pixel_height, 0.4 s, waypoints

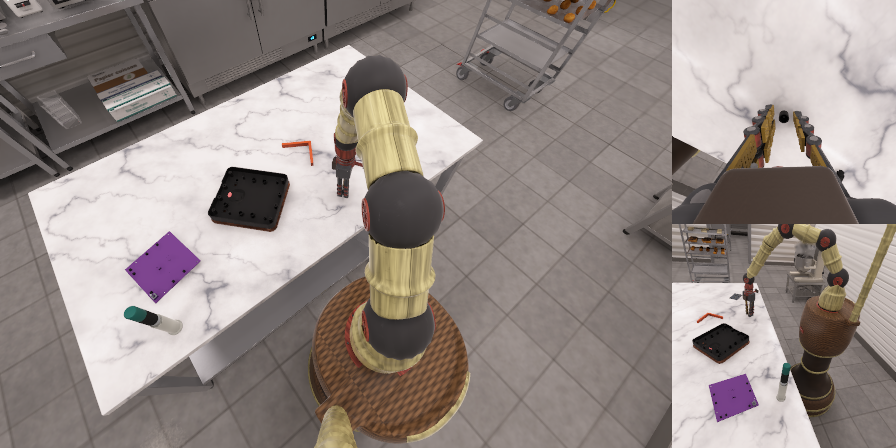R 35 943 677, 0 100 0, 24 0 97, 30. Base. Camera 977, 0 88 48, 100 0 0

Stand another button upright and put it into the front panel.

R343188033500500501479 B500500500
